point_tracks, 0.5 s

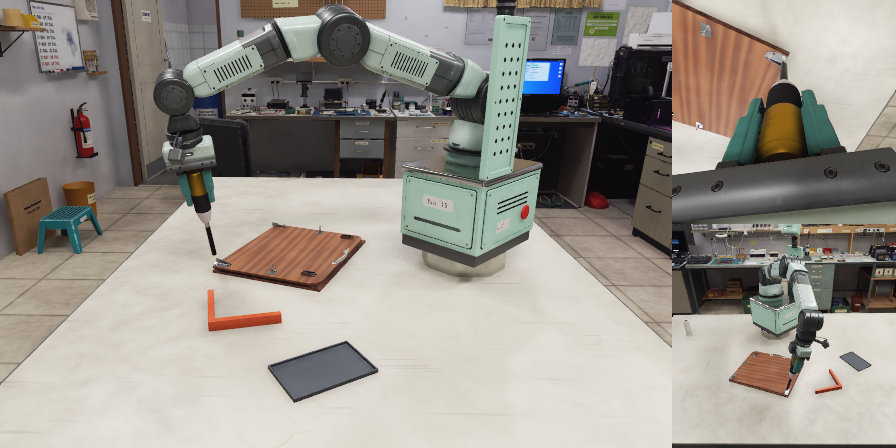R -283 -57 1067, 7 84 53, -97 19 -16, 34. Camera 487, 1 -94 -33
0: (186.1, 142.5, 1.003)
1: (212.4, 193.4, 1.072)
2: (186.0, 198.1, 1.063)

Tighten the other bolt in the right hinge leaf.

0: (186.5, 146.7, 1.003)
1: (204.5, 198.8, 1.069)
2: (194.6, 200.6, 1.065)
